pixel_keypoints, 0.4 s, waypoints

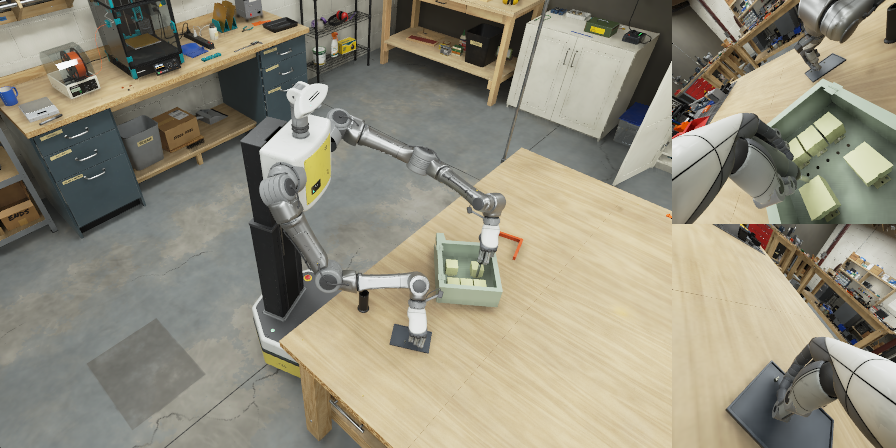R 309 443 1791, 1 74 67, -8 67 -74, 0, tips 19 44 122, 20 56 123, 7 48 69, -11 46 61. L 594 133 1936, 5 68 73, 14 -73 67, 21, tips 16 -31 133, 27 -68 134, 7 -70 134, -11 -46 60. Base. Camera 1554, -1 -74 -68

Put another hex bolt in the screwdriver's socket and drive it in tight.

R584644498580667501581678496t500504499i501497498m500500500r500500500 L649517499643542496644550501t493466485i497513495m498518492r500501500 B500500500
